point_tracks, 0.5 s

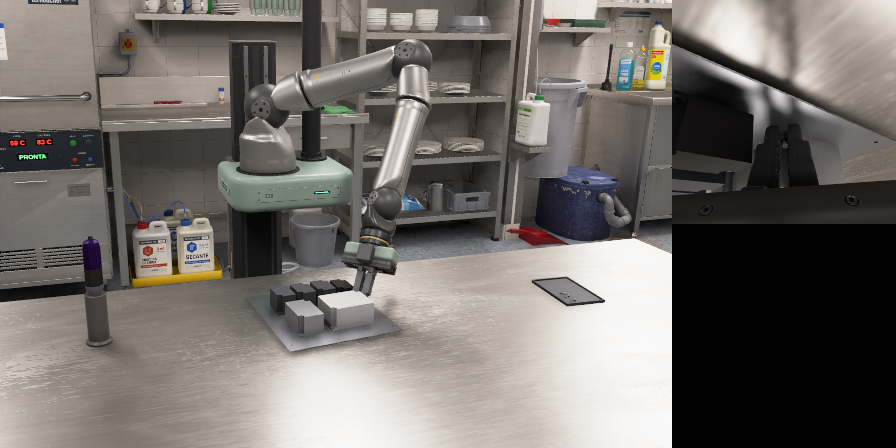R 49 163 1451, -26 92 -28, 91 13 -39, 6. Base. Camera 595, 2 -96 -29
0: (372.1, 247.0, 1.485)
1: (352.6, 299.0, 1.456)
2: (364.0, 301.2, 1.446)
base: (0.000, 0.000, 0.000)

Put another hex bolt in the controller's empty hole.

0: (371.6, 247.1, 1.482)
1: (354.1, 299.9, 1.456)
2: (362.9, 301.6, 1.448)
